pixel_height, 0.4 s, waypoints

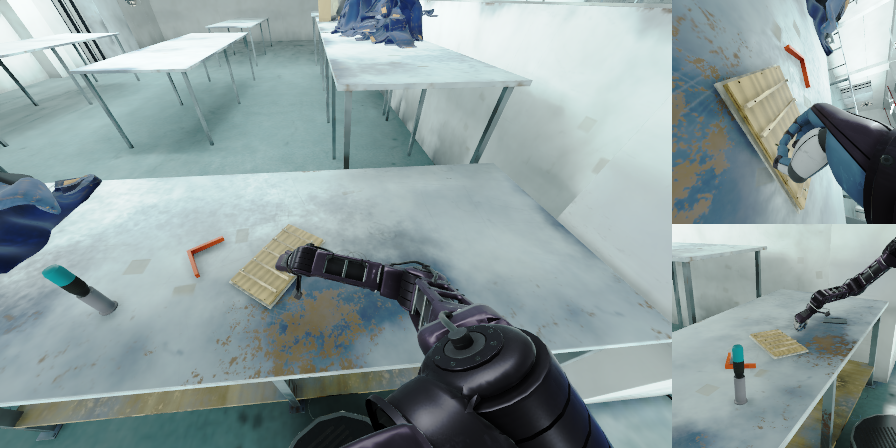R -137 623 413, 15 94 32, -93 2 38, 0, tips 14 33 90, 16 44 92, 5 36 60, -9 34 54, -18 33 49. Base. Head -34 44. Camera 693, 0 70 71, 100 0 0

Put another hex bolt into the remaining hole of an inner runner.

R287268074531498486500t500501500i500498499m500500500r500500499l500500500 B500500500
